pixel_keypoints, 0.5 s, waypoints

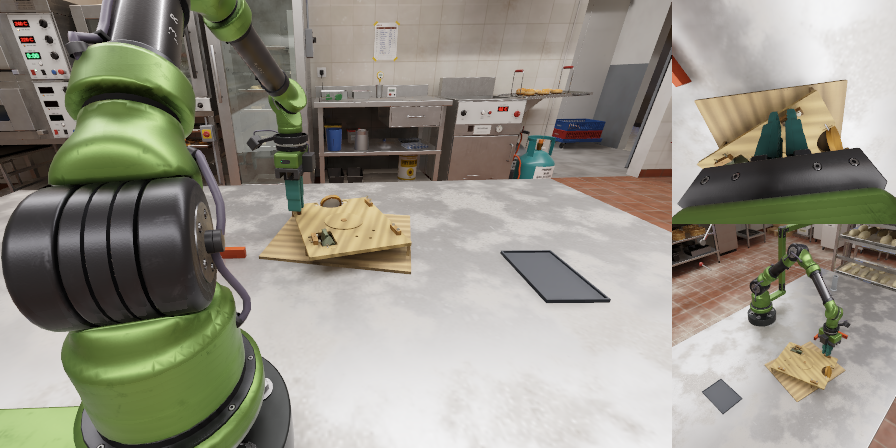R -90 -45 696, 2 90 43, 15 -43 89, 11. Camera 314, -1 -90 -43

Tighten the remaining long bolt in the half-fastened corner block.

R455390495461473496457466493
